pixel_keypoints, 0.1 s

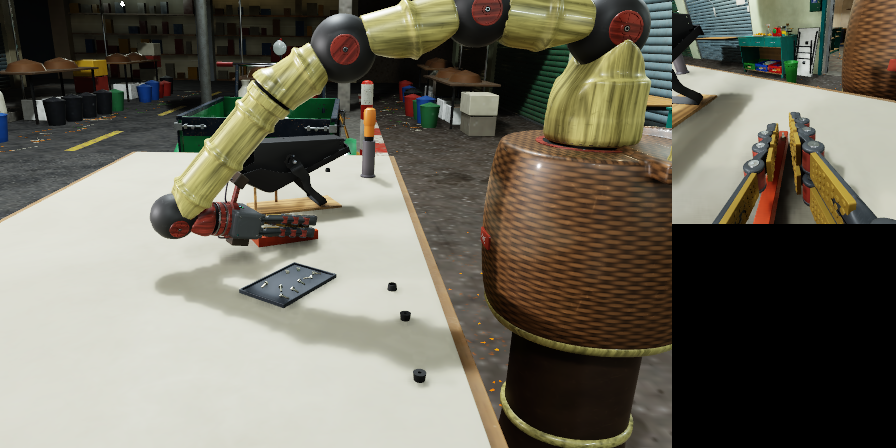R -67 1 1150, 80 5 59, 56 27 -78, 13. Base. Camera 400, 1 -95 -31

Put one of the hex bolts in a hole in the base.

R416496501463498501471505501
